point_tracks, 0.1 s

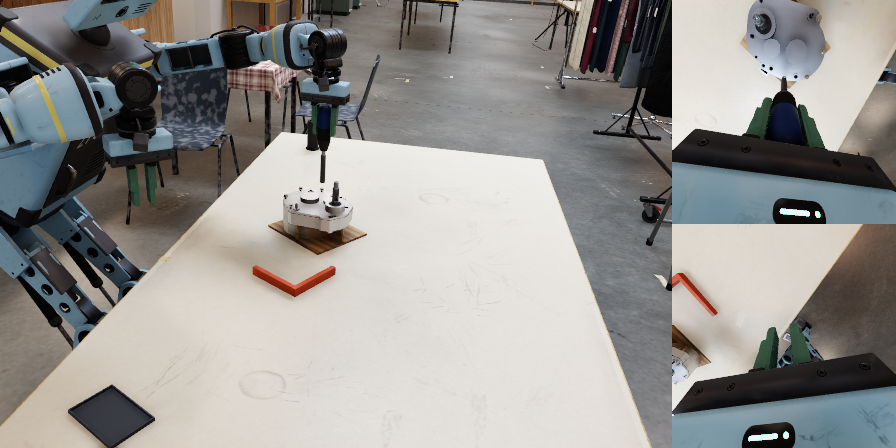R -357 -50 1090, -5 90 44, -82 21 -53, 18. L -29 -236 1473, -4 90 44, -96 -16 24, 34. Base. Camera 1446, 5 -90 -44
0: (136.5, 133.5, 1.038)
1: (152.7, 194.1, 1.100)
2: (132.4, 197.9, 1.080)
10: (325.1, 80.9, 1.420)
11: (313.1, 127.5, 1.480)
12: (333.7, 130.2, 1.467)
base: (0.000, 0.000, 0.000)

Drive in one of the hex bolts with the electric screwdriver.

0: (136.3, 133.5, 1.038)
1: (152.5, 194.1, 1.100)
2: (132.2, 197.8, 1.080)
10: (324.7, 82.8, 1.423)
11: (319.1, 130.1, 1.479)
12: (326.8, 131.2, 1.474)
